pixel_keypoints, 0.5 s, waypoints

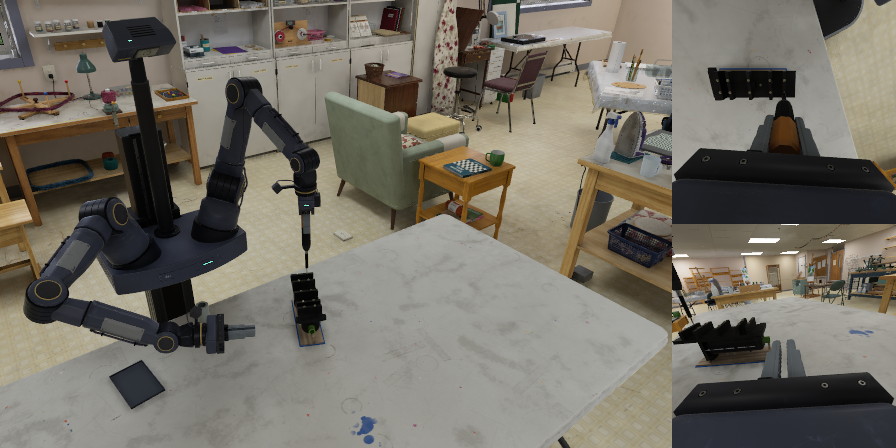R -238 299 1395, 98 -3 20, 19 50 -85, 7. L -94 9 1572, -1 87 50, -10 -50 86, 28. Base. Camera 1081, 1 -87 -50

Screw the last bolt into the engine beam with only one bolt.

R371663500414651503415664497 L469458504469506497470511512
